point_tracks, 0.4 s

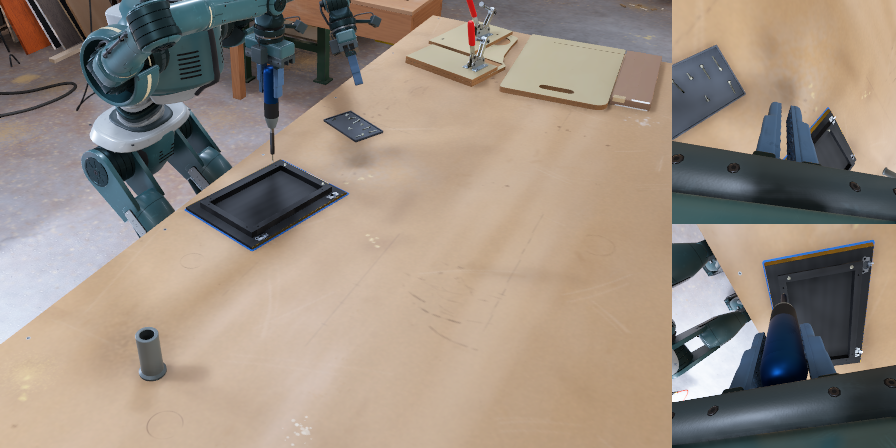R -151 -311 1758, -3 82 57, 78 37 -50, 35. L 57 -368 1947, 27 96 9, -6 11 -99, 8. Base. Camera 991, 2 -82 -58
0: (268.6, 38.3, 1.690)
1: (261.0, 84.9, 1.772)
2: (278.6, 91.6, 1.744)
10: (344.4, 33.0, 1.936)
11: (357.0, 78.6, 1.933)
12: (357.3, 79.5, 1.961)
base: (0.000, 0.000, 0.000)

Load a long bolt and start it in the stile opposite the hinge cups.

0: (268.7, 37.6, 1.690)
1: (266.5, 86.4, 1.763)
2: (272.9, 88.9, 1.753)
10: (354.0, 53.5, 1.960)
11: (362.3, 99.8, 1.995)
12: (358.4, 97.7, 2.020)
